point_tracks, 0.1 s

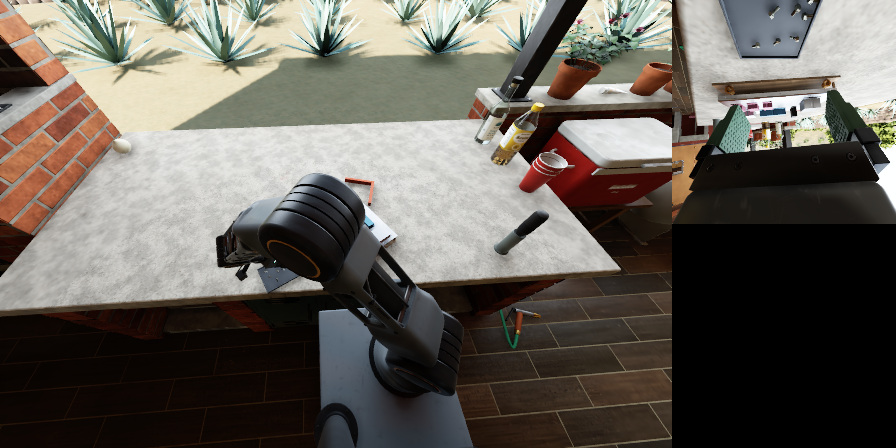R -160 79 689, 41 10 91, -75 -53 40, 94. Base. Head -4 54. Camera 716, 0 -59 -81
0: (254.1, 249.1, 0.581)
1: (295.5, 259.8, 0.667)
2: (271.1, 238.5, 0.712)
base: (0.000, 0.000, 0.000)
head: (-0.069, 0.943)

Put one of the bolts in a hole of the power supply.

0: (254.2, 250.9, 0.578)
1: (295.6, 259.6, 0.668)
2: (269.7, 239.4, 0.710)
head: (-0.071, 0.943)
